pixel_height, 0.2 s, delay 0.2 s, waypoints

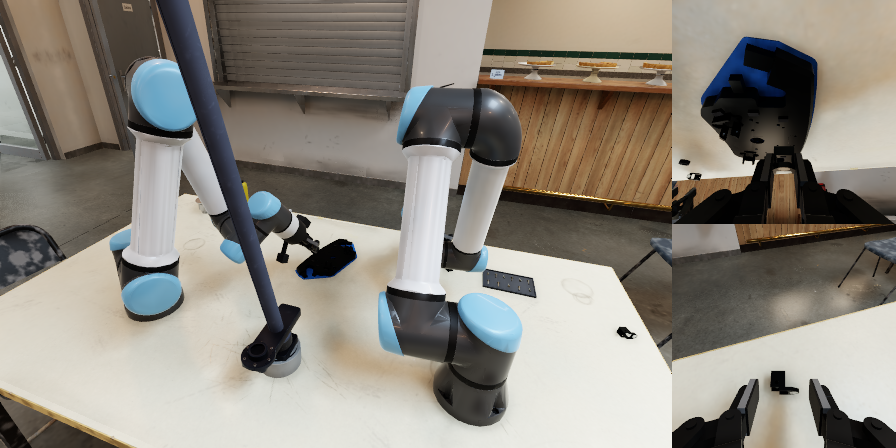R 352 620 1041, 47 64 61, 79 1 -61, 46. L -73 605 957, 40 76 51, -80 1 60, 18. Camera 682, 0 48 88, 100 -1 0

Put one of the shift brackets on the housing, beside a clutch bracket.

R436237063 L310246075500500500482
